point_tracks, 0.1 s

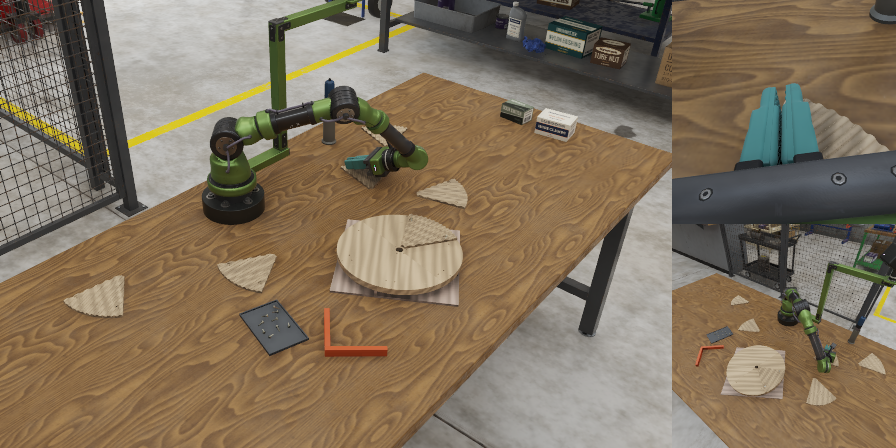R 44 -181 2113, -84 2 54, 46 -50 73, 6. Camera 1079, 2 -82 -57
0: (385.0, 159.3, 2.047)
1: (347.7, 164.1, 2.103)
2: (351.6, 160.3, 2.122)

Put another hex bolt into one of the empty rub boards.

0: (384.5, 159.1, 2.047)
1: (347.5, 163.9, 2.104)
2: (351.0, 160.4, 2.121)
